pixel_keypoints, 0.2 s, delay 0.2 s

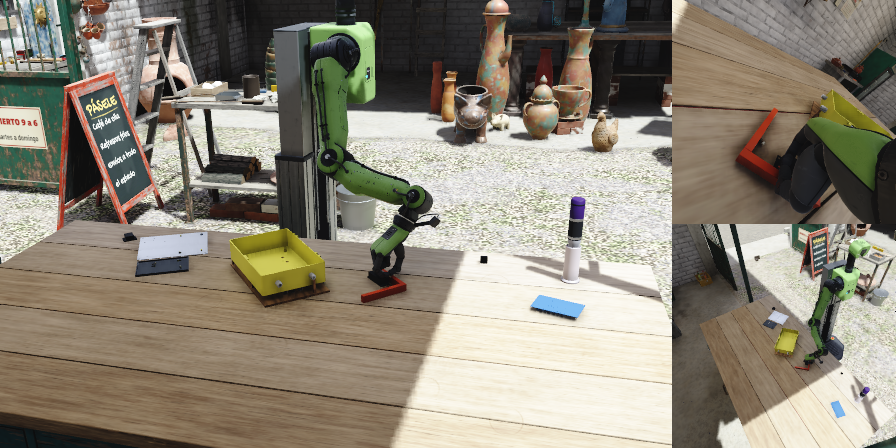R 140 143 1852, 4 93 36, -88 20 -43, 0, tips 18 41 105, 19 53 107, 7 44 66, -10 41 59. Base. Camera 1590, -3 -93 -37

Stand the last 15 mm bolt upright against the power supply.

R550517500555576501547580499t500502500i500499500m500500500r500500500 B500500500
